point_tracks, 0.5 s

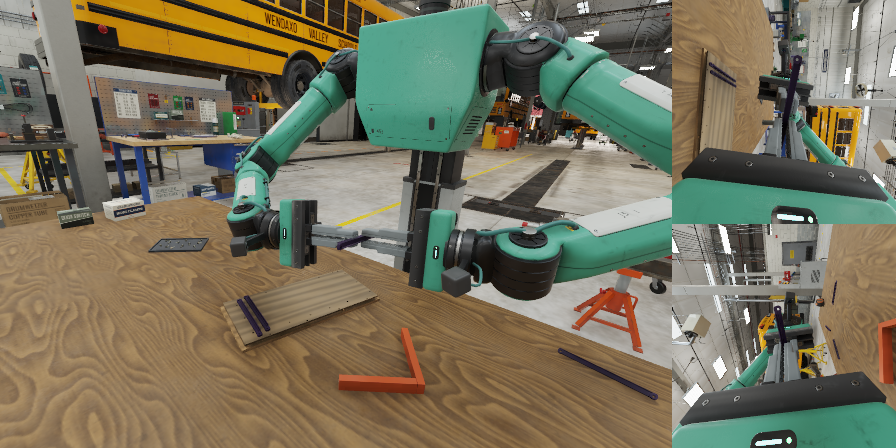R 20 22 463, 87 8 -49, -2 99 12, 3. L 55 23 478, -87 -13 48, 6 -99 -14, 8. Base. Camera 1155, 4 -94 -33
0: (286.5, 230.2, 0.522)
1: (348.1, 229.9, 0.461)
2: (347.6, 244.5, 0.464)
10: (448.3, 250.2, 0.421)
11: (369.9, 229.0, 0.476)
12: (368.5, 246.0, 0.480)
base: (0.000, 0.000, 0.000)

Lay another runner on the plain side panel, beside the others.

0: (287.4, 230.4, 0.521)
1: (349.0, 230.6, 0.461)
2: (348.7, 243.4, 0.464)
10: (446.9, 250.6, 0.422)
11: (369.4, 224.5, 0.476)
12: (367.2, 250.0, 0.482)
